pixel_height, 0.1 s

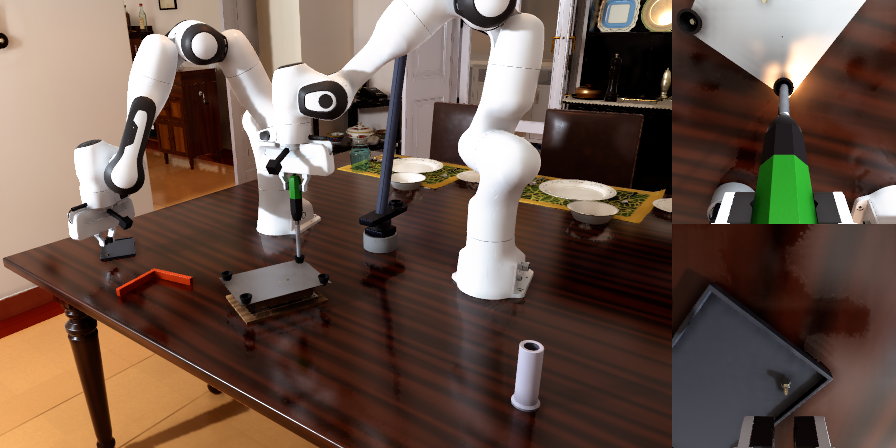R -675 579 1480, 0 100 0, -47 0 -88, 10. L -109 378 1301, 0 100 -3, -90 1 43, 28. Camera 632, -1 35 94, 100 2 0

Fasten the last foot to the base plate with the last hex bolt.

R106239053500500500501 L295185254500500500472
